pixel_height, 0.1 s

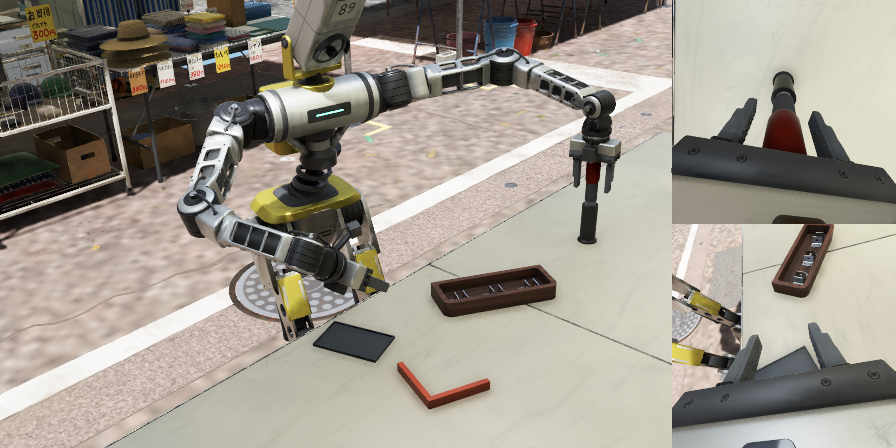R 23 782 1343, 58 61 55, 69 -1 -72, 60. L 593 774 1745, 2 100 1, 80 0 -60, 66. Base. Camera 930, -3 43 90, 100 6 0

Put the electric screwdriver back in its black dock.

R370280148500500500500 L591181162500500500500 B500500500
